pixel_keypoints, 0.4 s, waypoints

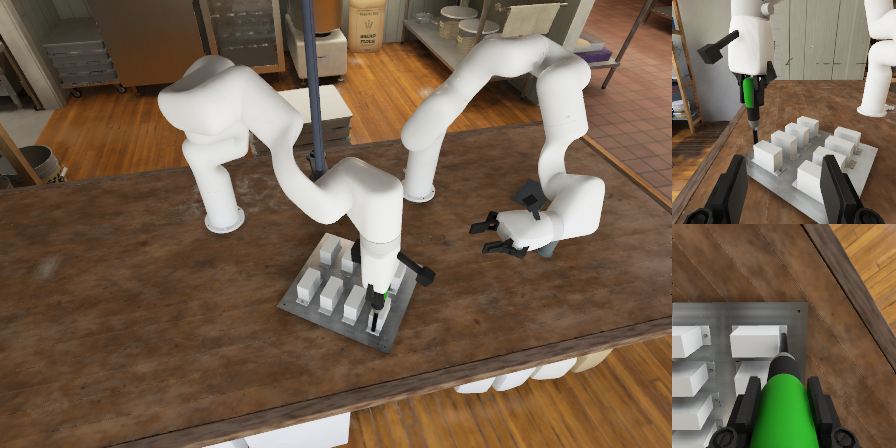R 94 138 807, 8 73 68, -42 64 -64, 34. L 353 32 890, -98 16 -16, -22 -69 69, 55. Camera 1624, 0 -70 -71

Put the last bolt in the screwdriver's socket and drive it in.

R542541506543592494540602521 L693506500
